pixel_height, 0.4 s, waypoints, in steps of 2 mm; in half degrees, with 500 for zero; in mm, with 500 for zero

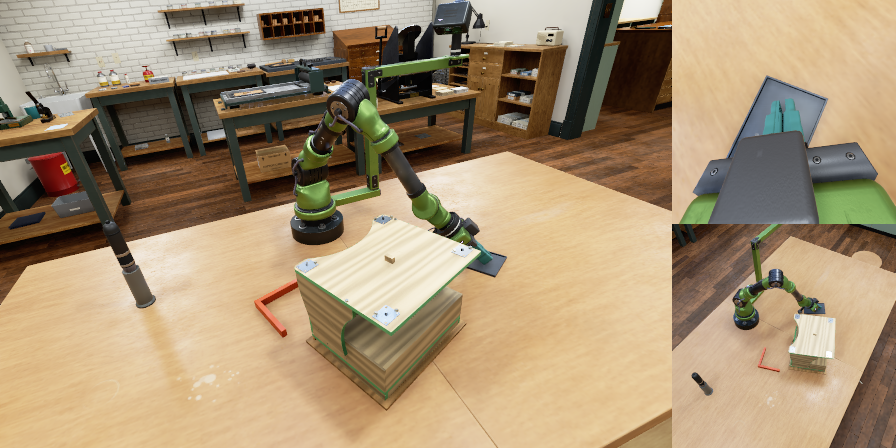R 340 568 751, 70 71 -7, -11 0 -99, 6. Camera 1350, -4 50 86, 100 9 0

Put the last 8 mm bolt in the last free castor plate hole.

R476228442506541520494
